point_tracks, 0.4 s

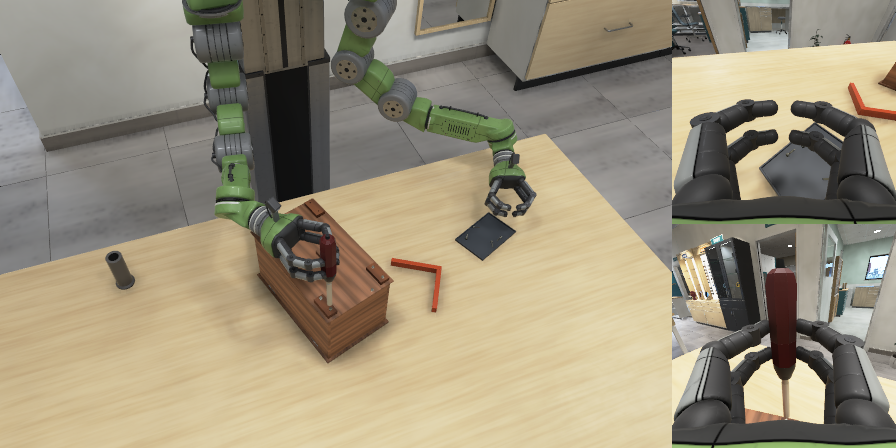R -18 69 1074, 76 45 -46, -64 60 -48, 23, tips 18 -20 145, 18 18 145, -18 19 145, -18 -20 145. L 463 -26 1505, 0 90 -43, -100 0 0, 12, tips 18 14 131, 18 -14 131, -18 -14 131, -18 14 131. Base. Camera 1988, 0 -65 -76
0: (279.2, 230.9, 1.130)
1: (332.6, 253.0, 1.085)
2: (317.8, 267.3, 1.064)
3: (0.018, -0.020, 0.145)
4: (0.018, 0.018, 0.145)
5: (-0.018, 0.019, 0.145)
6: (-0.018, -0.020, 0.145)
10: (505.5, 173.6, 1.557)
11: (505.1, 213.2, 1.505)
12: (517.3, 213.2, 1.505)
13: (0.018, 0.014, 0.131)
14: (0.018, -0.014, 0.131)
15: (-0.018, -0.014, 0.131)
16: (-0.018, 0.014, 0.131)
base: (0.000, 0.000, 0.000)

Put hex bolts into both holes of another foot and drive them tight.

0: (278.1, 231.2, 1.127)
1: (329.9, 254.7, 1.080)
2: (320.6, 264.2, 1.066)
3: (0.018, 0.003, 0.134)
4: (0.016, -0.015, 0.127)
5: (-0.020, -0.015, 0.127)
6: (-0.018, 0.014, 0.127)
10: (505.5, 173.6, 1.557)
11: (505.2, 213.1, 1.505)
12: (517.3, 213.1, 1.505)
14: (0.018, -0.014, 0.130)
